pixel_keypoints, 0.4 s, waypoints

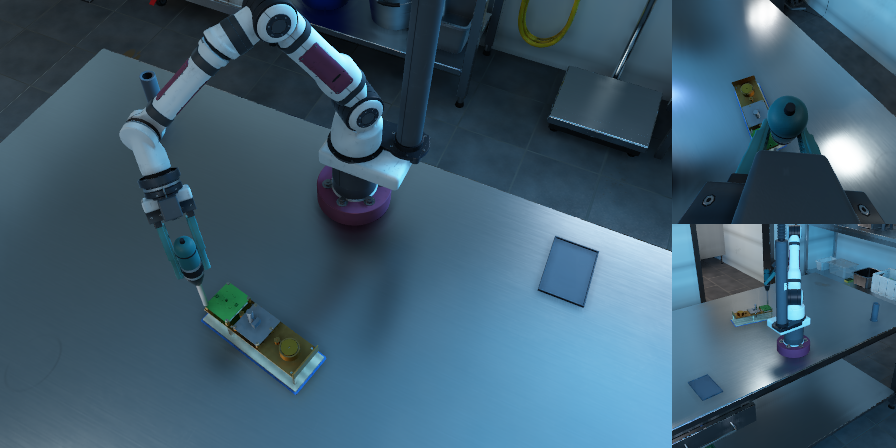R -251 75 1072, 26 92 29, -92 33 -23, 36. Camera 1128, 0 -58 -82

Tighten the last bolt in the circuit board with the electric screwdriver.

R334469504363561500351568508
